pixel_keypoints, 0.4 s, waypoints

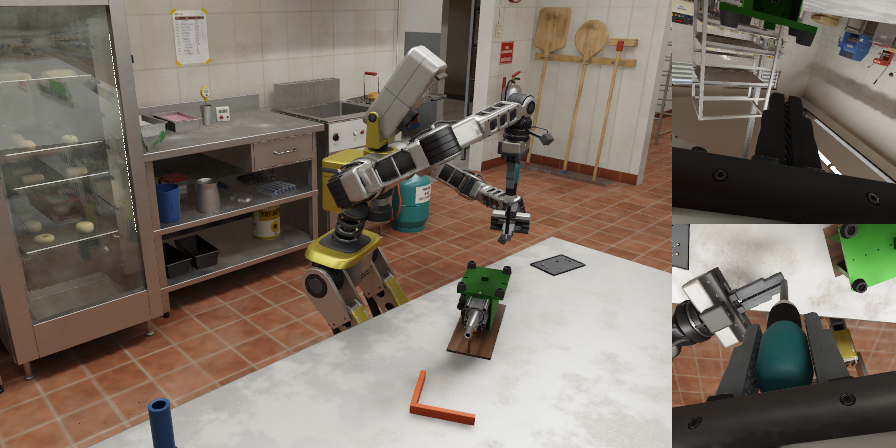R 485 -115 1616, 0 94 35, -52 30 -80, 35. L 488 34 1682, -35 42 -84, 93 12 -33, 2. Base. Camera 798, -1 -94 -35

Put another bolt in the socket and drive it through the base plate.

R678370500677432497672438502 L673490500674516499662514500 B500500500
